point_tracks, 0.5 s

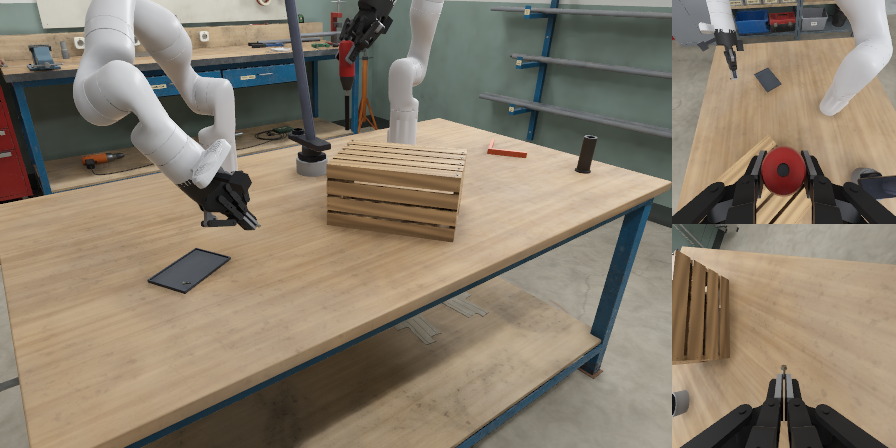R -168 -9 896, 51 58 63, -35 81 -46, 2. L 29 -396 1111, -50 86 9, -51 -37 78, 37. Camera 534, 0 -90 -44
0: (199.9, 176.5, 0.820)
1: (246.9, 213.5, 0.901)
2: (241.8, 222.9, 0.891)
10: (374.1, 4.3, 1.101)
11: (341.1, 50.0, 1.133)
12: (354.1, 52.4, 1.089)

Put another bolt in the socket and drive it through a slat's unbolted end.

0: (236.5, 198.3, 0.847)
1: (289.5, 211.9, 0.929)
2: (290.9, 220.4, 0.918)
10: (381.9, 19.7, 1.016)
11: (347.6, 69.1, 1.043)
12: (360.2, 71.9, 1.007)
